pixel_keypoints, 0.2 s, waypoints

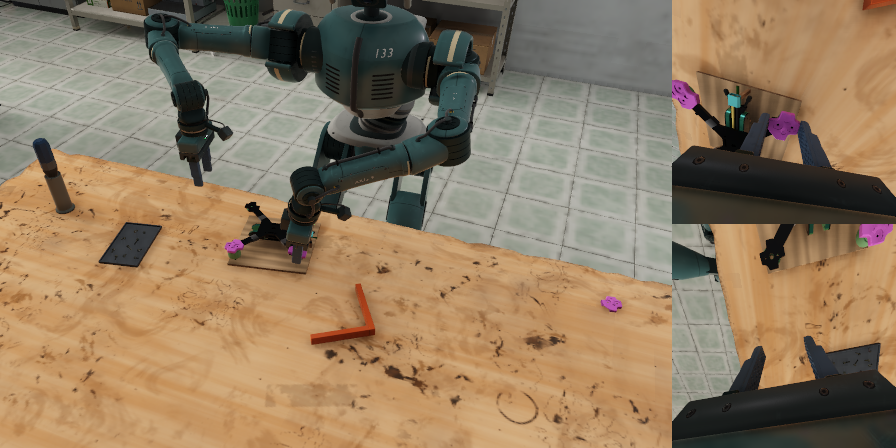R -326 -123 1373, 0 77 64, -16 63 -76, 55. L -83 58 1259, -13 64 76, -17 74 -65, 41. Base. Camera 905, 0 -77 -63

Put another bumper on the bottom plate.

R359360500372412500362437500 L463479509460549504464525501 B500500500
